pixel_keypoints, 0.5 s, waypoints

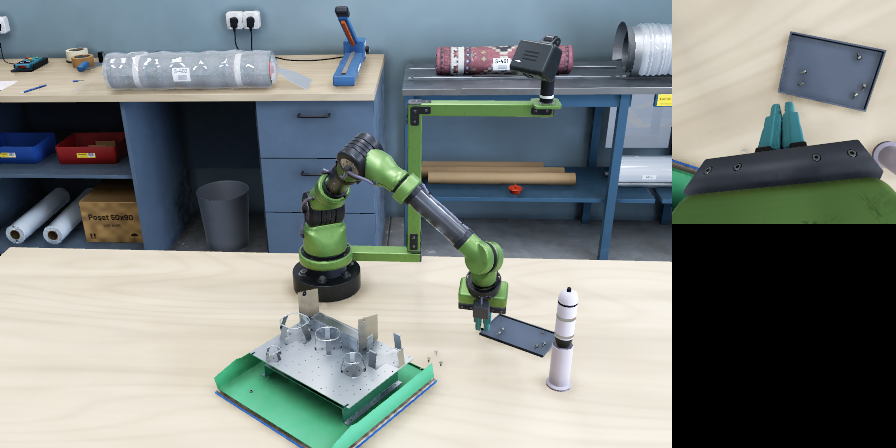R 313 210 1529, 14 67 73, 96 9 -26, 6. Camera 907, -4 -90 -42

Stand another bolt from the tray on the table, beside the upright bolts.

R617587519609666481618668482
